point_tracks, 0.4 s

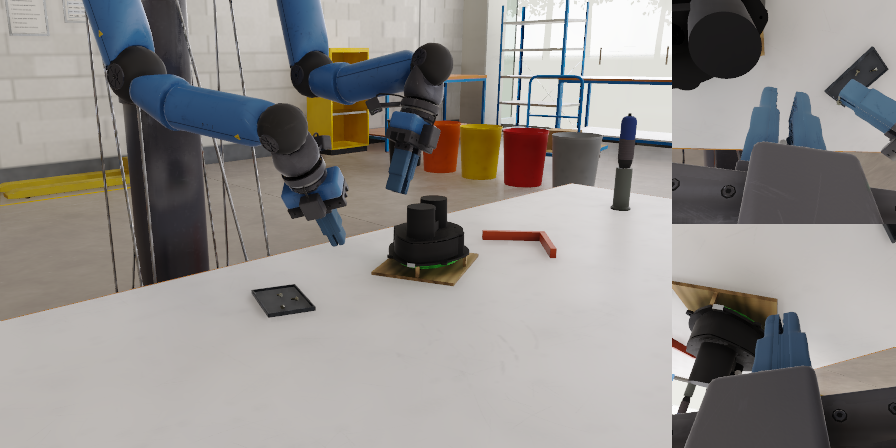R 1 19 1080, 36 72 60, -93 22 30, 2. L 110 -68 1140, -27 96 2, -55 -14 -83, 13. Base. Camera 389, -1 -97 -25
0: (308.6, 180.6, 1.008)
1: (341.8, 233.1, 1.077)
2: (330.0, 235.8, 1.083)
10: (415.0, 119.6, 1.138)
11: (392.4, 182.9, 1.127)
12: (401.0, 186.3, 1.154)
base: (0.000, 0.000, 0.000)

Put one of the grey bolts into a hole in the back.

0: (316.7, 175.1, 1.019)
1: (357.7, 220.2, 1.088)
2: (348.8, 219.3, 1.102)
10: (418.9, 123.2, 1.149)
11: (387.9, 181.7, 1.134)
12: (402.8, 188.6, 1.147)
